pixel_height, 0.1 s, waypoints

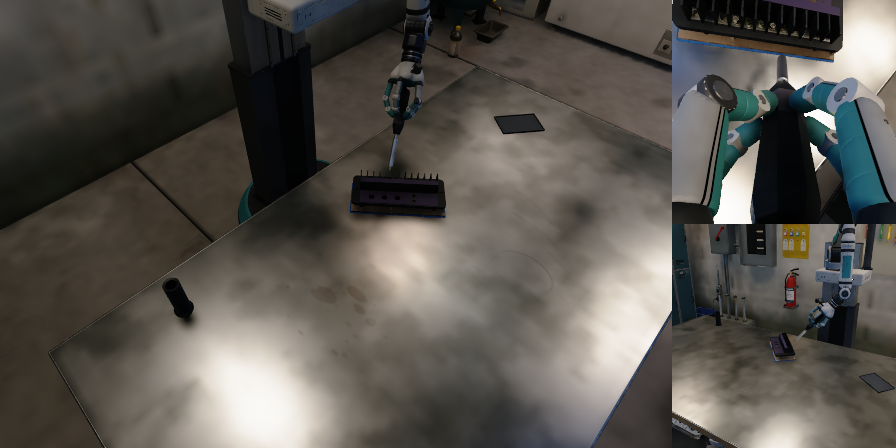R 184 806 1114, -20 74 -65, -67 38 64, 26, tips 0 -21 144, 21 -7 145, 12 16 145, -13 17 145, -21 -8 145. Base. Camera 973, -1 76 65, 100 1 0

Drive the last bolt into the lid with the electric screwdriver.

R381110209521533464486t500528480i461509469m476473474r527473471l541506466 B500500500
